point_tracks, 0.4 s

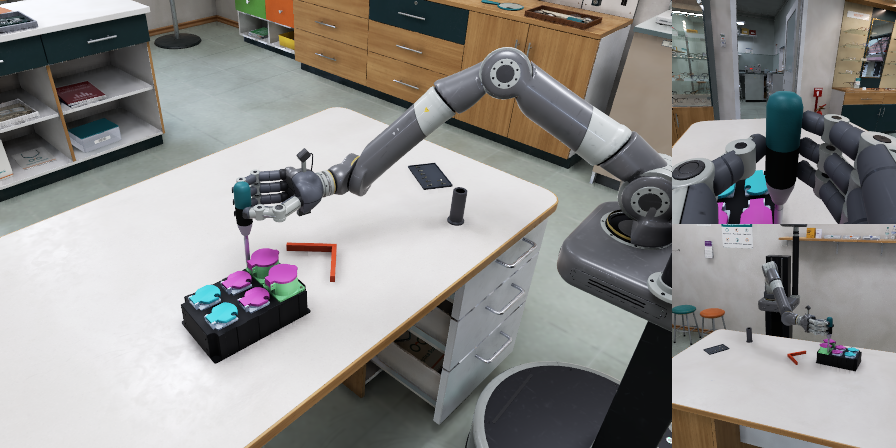R -192 -40 1227, -87 27 -41, -50 -50 71, 29, tips 0 -28 175, 30 24 177, 0 24 178, -30 24 178. Base. Camera 915, 1 -82 -57
0: (296.0, 190.5, 1.277)
1: (250.6, 210.0, 1.210)
2: (241.8, 199.1, 1.245)
3: (0.000, -0.028, 0.175)
4: (0.030, 0.024, 0.177)
5: (0.000, 0.024, 0.178)
6: (-0.030, 0.024, 0.178)
base: (0.000, 0.000, 0.000)

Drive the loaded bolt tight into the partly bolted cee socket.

0: (296.3, 190.4, 1.279)
1: (249.6, 208.1, 1.217)
2: (243.5, 200.5, 1.241)
3: (0.000, -0.004, 0.166)
4: (0.030, 0.011, 0.173)
5: (0.000, 0.010, 0.174)
6: (-0.030, 0.008, 0.172)
